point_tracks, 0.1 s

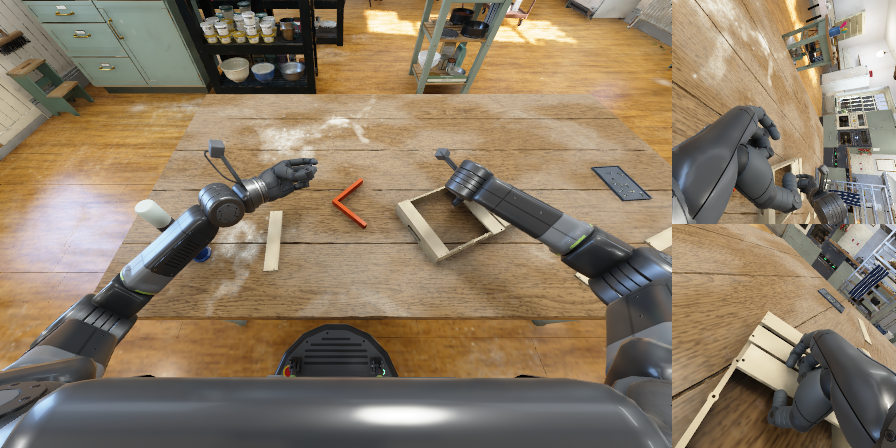R 392 -75 676, 10 39 91, 89 -44 9, 19, tips 16 24 107, 17 71 107, 6 45 63, -10 43 56, -22 42 51. L -39 -135 513, 98 -17 -6, 3 49 -87, 30, tips 15 -16 107, 16 -78 107, 6 -44 74, -10 -40 66, -22 -39 60. Base. Head 0 53. Camera 1324, 0 -53 -85
0: (484.9, 175.0, 0.567)
1: (459.3, 201.1, 0.675)
2: (470.2, 195.5, 0.678)
3: (0.016, 0.024, 0.107)
4: (0.017, 0.071, 0.107)
5: (0.006, 0.045, 0.063)
6: (-0.010, 0.043, 0.056)
7: (-0.022, 0.042, 0.051)
10: (267.4, 173.6, 0.520)
11: (317.5, 167.2, 0.491)
12: (318.3, 161.3, 0.534)
13: (0.015, -0.016, 0.107)
14: (0.016, -0.078, 0.107)
15: (0.006, -0.044, 0.074)
16: (-0.010, -0.040, 0.066)
17: (-0.022, -0.039, 0.060)
base: (0.000, 0.000, 0.000)
head: (0.001, 0.931)

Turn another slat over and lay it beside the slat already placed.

0: (484.8, 175.1, 0.567)
1: (459.0, 201.4, 0.675)
2: (470.4, 195.5, 0.679)
3: (0.016, 0.023, 0.107)
5: (0.006, 0.045, 0.062)
7: (-0.021, 0.041, 0.052)
10: (267.4, 173.6, 0.520)
11: (317.5, 167.2, 0.491)
12: (318.4, 161.3, 0.535)
